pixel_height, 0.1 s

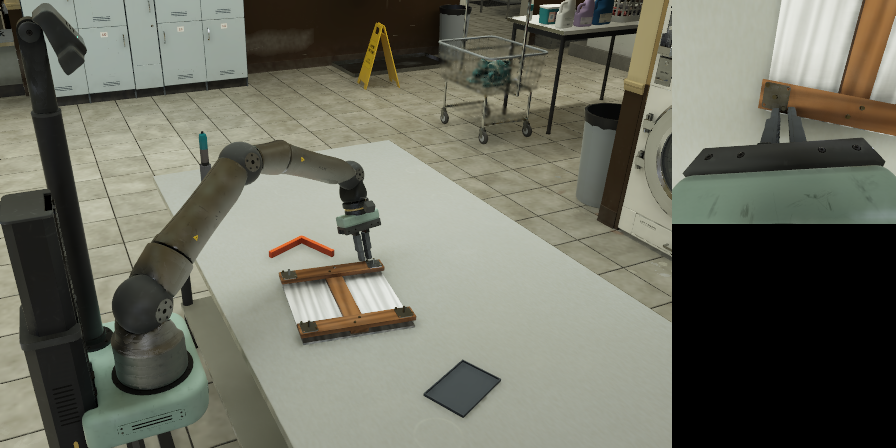R 82 875 1535, 19 94 -27, -86 3 -51, 11. Base. Camera 919, 0 45 89, 100 0 0

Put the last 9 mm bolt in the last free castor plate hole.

R361244072501493502503 B500500500
